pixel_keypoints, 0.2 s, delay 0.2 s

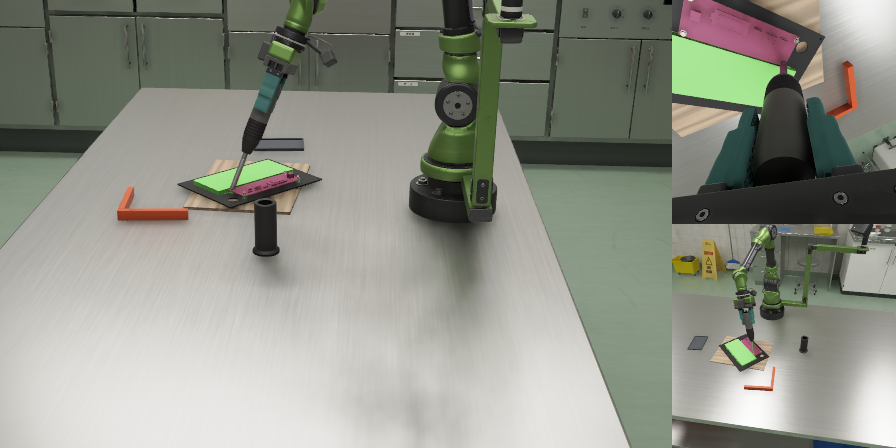R -139 -233 1949, -38 91 16, -13 12 -98, 38. Camera 712, 1 -92 -38

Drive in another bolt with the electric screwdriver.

R454233501434318498429317503
